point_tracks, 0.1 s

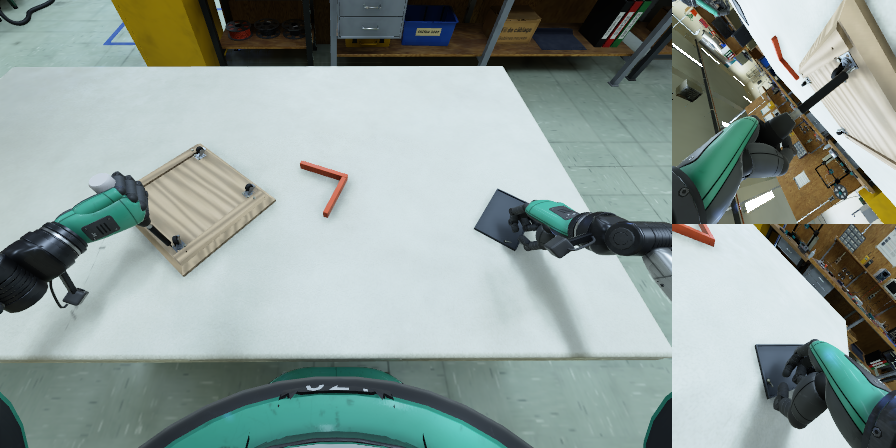R 394 26 621, -2 48 88, -20 -86 46, 2, tips 17 35 106, 18 59 108, 6 43 74, -10 40 66, -22 39 60. L -375 -76 519, -26 -75 60, -96 15 -23, 0, tips 35 -64 102, 20 -39 66, 5 -37 67, -9 -33 62, -22 -32 59. Base. Head 0 52. Camera 562, 0 -54 -84
0: (554.0, 205.8, 0.516)
1: (518.3, 239.5, 0.616)
2: (513.4, 230.7, 0.626)
3: (0.017, 0.035, 0.106)
4: (0.018, 0.059, 0.108)
5: (0.006, 0.043, 0.074)
6: (-0.010, 0.040, 0.066)
7: (-0.022, 0.039, 0.060)
10: (115.2, 232.1, 0.446)
11: (122.4, 181.6, 0.516)
12: (134.8, 180.4, 0.521)
13: (0.035, -0.064, 0.102)
14: (0.020, -0.039, 0.066)
15: (0.005, -0.037, 0.067)
16: (-0.009, -0.033, 0.062)
17: (-0.022, -0.032, 0.059)
base: (0.000, 0.000, 0.000)
head: (0.001, 0.908)

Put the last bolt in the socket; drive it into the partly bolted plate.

0: (554.2, 205.9, 0.516)
1: (518.5, 239.5, 0.616)
2: (513.5, 230.7, 0.626)
6: (-0.010, 0.041, 0.066)
10: (116.2, 232.3, 0.447)
11: (123.5, 182.1, 0.518)
12: (135.8, 180.9, 0.522)
13: (0.035, -0.066, 0.102)
14: (0.021, -0.046, 0.056)
15: (0.005, -0.045, 0.061)
16: (-0.011, -0.041, 0.056)
17: (-0.023, -0.042, 0.048)
head: (0.003, 0.908)
